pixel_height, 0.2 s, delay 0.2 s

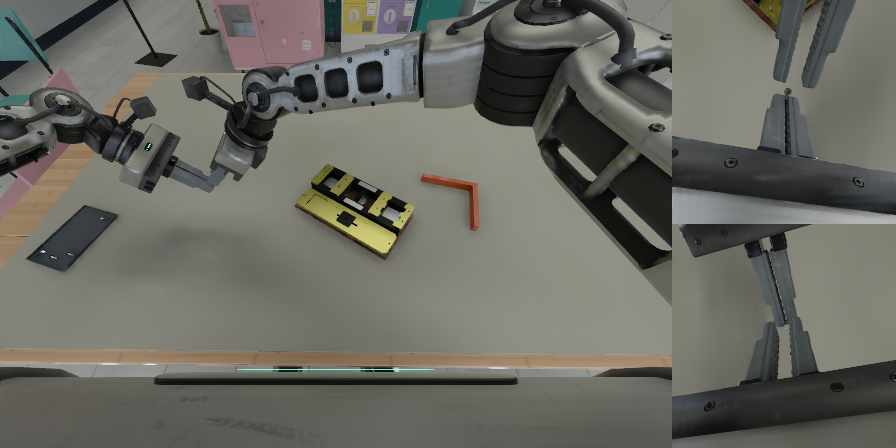R -227 335 330, -67 74 0, 0 0 100, 12. L -257 363 331, 71 71 0, 0 0 -100, 2. Base. Head 0 57. Camera 466, 0 84 55, 100 0 0

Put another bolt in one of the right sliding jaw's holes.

R213178120 L207183103500500500501 B500500500
